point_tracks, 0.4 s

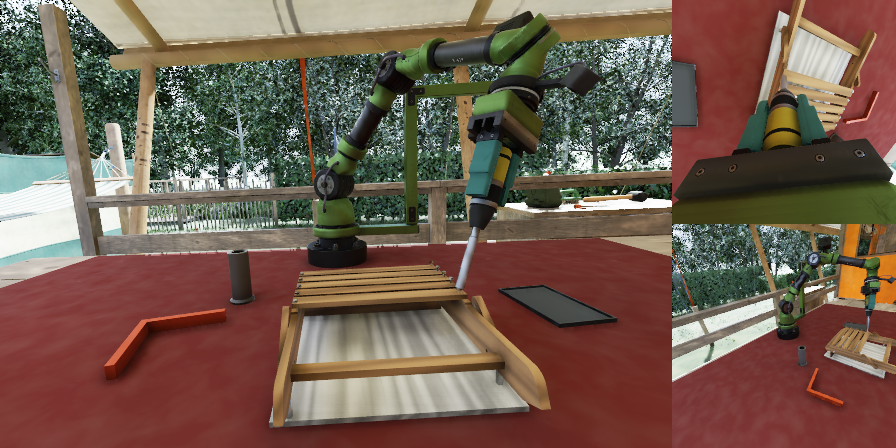R 207 -43 426, -29 96 -5, -81 -27 -53, 34. Camera 243, -5 -99 -16
0: (509.2, 109.3, 0.432)
1: (496.5, 197.7, 0.440)
2: (475.0, 185.1, 0.412)

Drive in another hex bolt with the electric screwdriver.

0: (502.4, 98.8, 0.429)
1: (490.7, 187.3, 0.437)
2: (472.5, 177.9, 0.414)
